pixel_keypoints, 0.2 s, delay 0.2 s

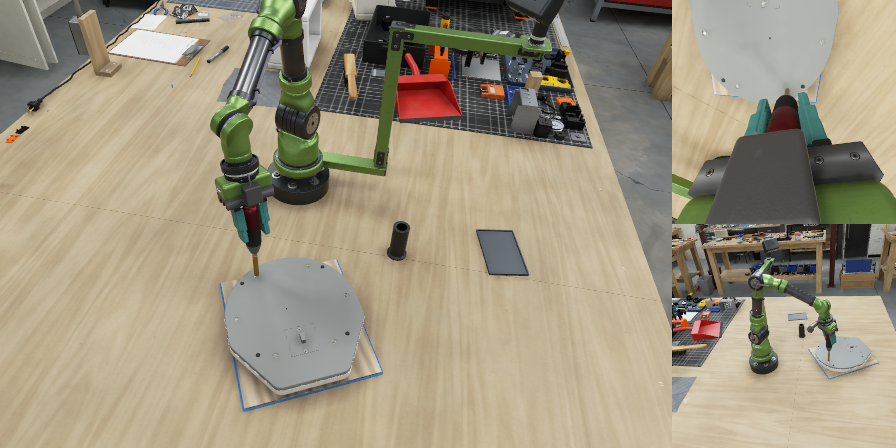R -162 13 974, 9 84 53, -85 34 -40, 35. Camera 896, 5 -71 -70

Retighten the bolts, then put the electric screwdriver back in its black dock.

R434405492455482491434495495
